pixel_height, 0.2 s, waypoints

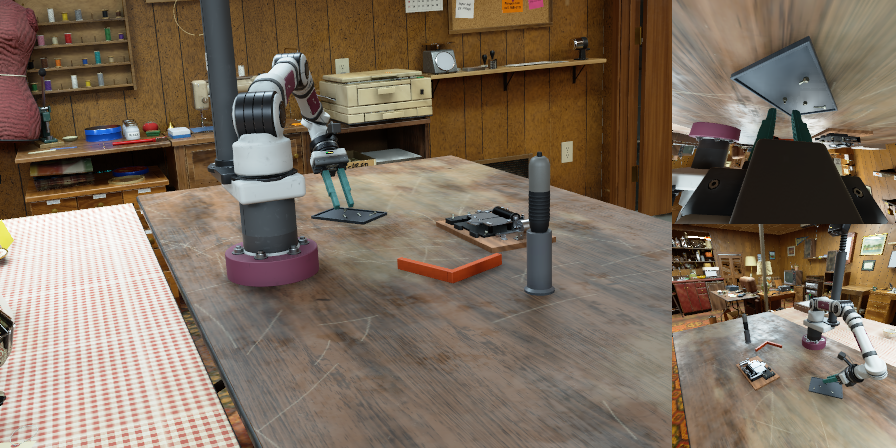R -12 413 1805, 22 71 -67, 95 0 32, 22. Camera 450, -2 25 97, 100 7 0

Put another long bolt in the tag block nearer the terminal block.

R342206025499497499488
